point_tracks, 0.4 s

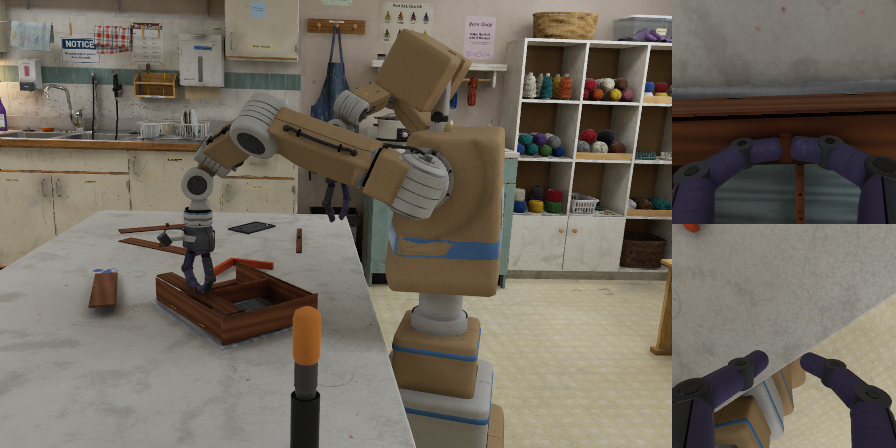R 3 -24 1663, -3 97 23, 60 -16 79, 26, tips 0 -21 146, 0 21 147. L -293 147 1272, -3 98 18, -66 -15 74, 2, tips 0 11 129, 0 -7 130. Base. Camera 506, 3 -97 -23
0: (337.3, 172.0, 1.635)
1: (331.0, 215.7, 1.645)
2: (340.7, 213.3, 1.681)
3: (0.000, -0.021, 0.146)
4: (0.000, 0.021, 0.147)
10: (197.4, 236.8, 1.250)
11: (195.6, 290.4, 1.280)
12: (200.6, 292.8, 1.264)
13: (0.000, 0.011, 0.129)
14: (0.000, -0.007, 0.130)
base: (0.000, 0.000, 0.000)

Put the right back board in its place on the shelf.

3: (0.000, -0.021, 0.145)
10: (197.5, 238.3, 1.251)
11: (195.9, 291.9, 1.280)
12: (200.5, 294.2, 1.265)
13: (0.000, 0.008, 0.128)
14: (0.000, -0.001, 0.126)
